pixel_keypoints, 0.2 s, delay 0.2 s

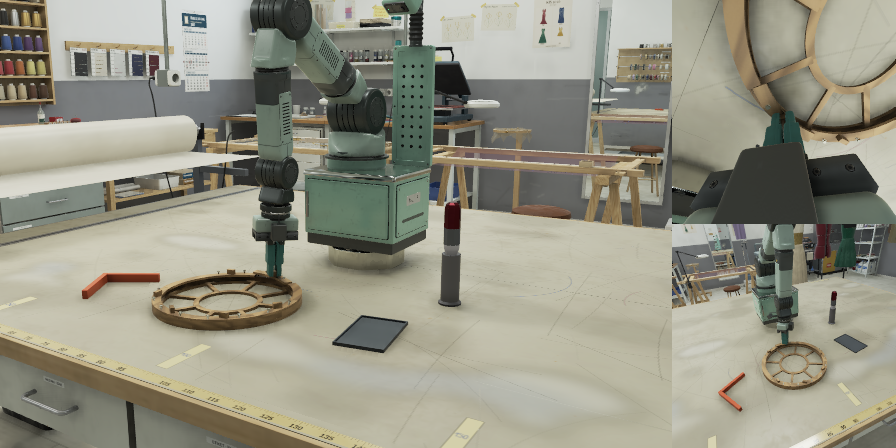R -139 103 1506, -5 97 23, -96 2 -30, 7. Camera 465, 0 -98 -22

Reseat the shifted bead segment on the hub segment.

R439485500442562499434563500
